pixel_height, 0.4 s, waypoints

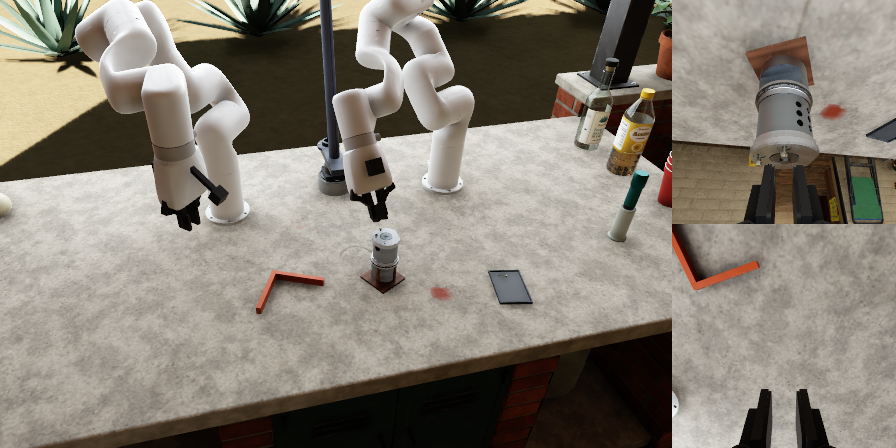R -297 660 891, 0 100 0, -50 0 -87, 17. L 101 748 1036, 27 82 -51, 89 -1 45, 12. Camera 930, 0 61 80, 100 0 0

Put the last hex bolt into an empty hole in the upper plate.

R187215270 L381206200529500517499
